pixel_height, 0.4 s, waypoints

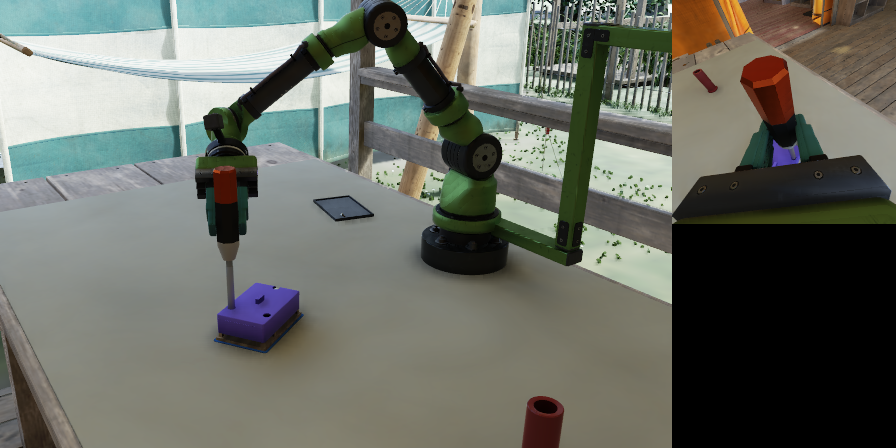R -159 365 965, 11 49 -87, -99 0 -13, 33. Camera 548, 0 35 94, 100 -1 0

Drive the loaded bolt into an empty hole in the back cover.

R226225180501500500467
